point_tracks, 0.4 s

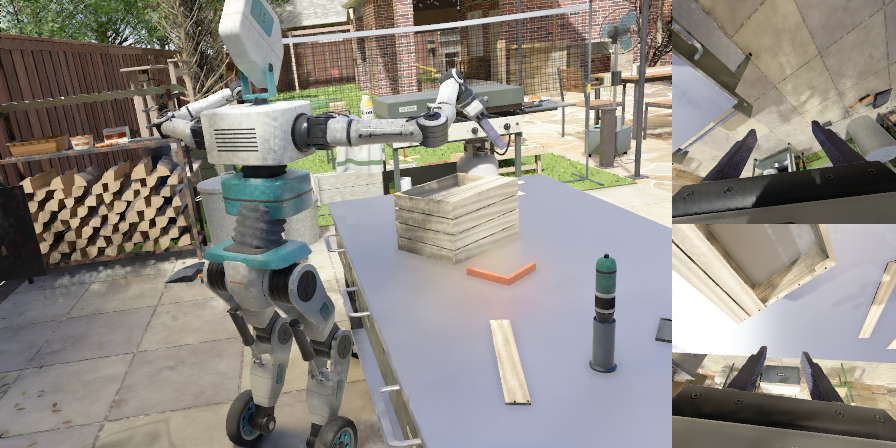R 531 -262 1828, 65 73 20, 4 -30 95, 62. L -303 -341 2346, 28 67 69, -92 -2 39, 100. Base. Camera 1380, -11 -95 -29
0: (476.1, 113.9, 1.804)
1: (501.4, 144.4, 1.789)
2: (495.4, 140.3, 1.867)
10: (251.4, 118.3, 2.263)
11: (250.1, 141.9, 2.369)
12: (275.1, 140.7, 2.322)
base: (0.000, 0.000, 0.000)

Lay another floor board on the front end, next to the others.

0: (467.9, 112.2, 1.864)
1: (493.0, 141.2, 1.854)
2: (485.5, 137.5, 1.933)
10: (239.1, 119.9, 2.257)
11: (236.6, 143.7, 2.360)
12: (262.6, 142.1, 2.322)
base: (0.000, 0.000, 0.173)
